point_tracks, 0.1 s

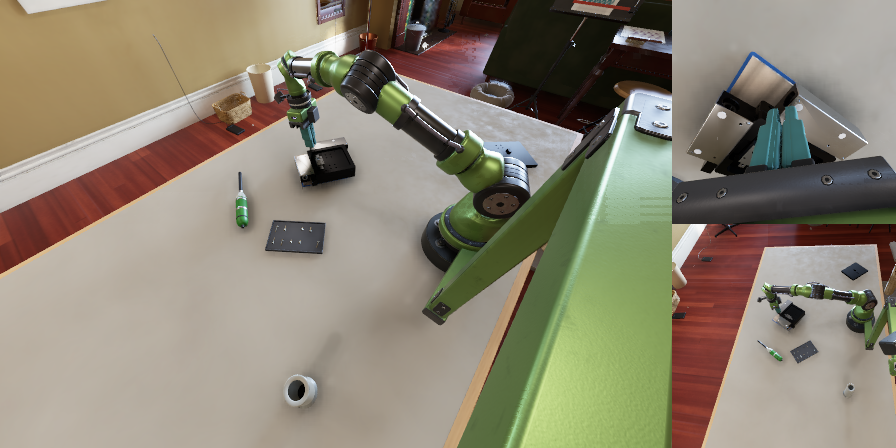R -84 -270 785, 14 62 77, 43 -74 52, 6. Camera 537, 0 -59 -81
0: (300.1, 104.4, 0.693)
1: (307.5, 143.3, 0.778)
2: (311.4, 138.9, 0.792)

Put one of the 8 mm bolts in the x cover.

0: (300.3, 105.8, 0.696)
1: (308.1, 143.9, 0.783)
2: (311.0, 140.5, 0.793)
